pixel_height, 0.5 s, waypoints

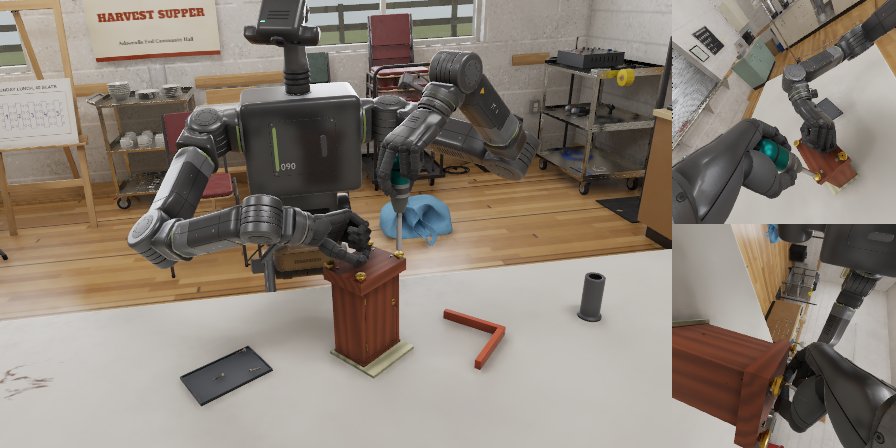R 41 452 871, 82 50 -26, 29 0 96, 0, tips 17 37 106, 18 57 108, 6 43 74, -10 40 66, -22 39 59. L 98 319 889, -6 100 -4, 79 7 61, 26, tips 16 -29 124, 23 -69 126, 7 -71 125, -10 -43 56, -22 -42 51. Base. Camera 654, -2 40 92, 100 5 0

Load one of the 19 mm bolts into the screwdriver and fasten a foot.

R370259202500501499500t500501500i501499500m500499499r500500500l500500500 L399189329500502500486t503471488i498514496m499516494r500500500l501499500 B500500500
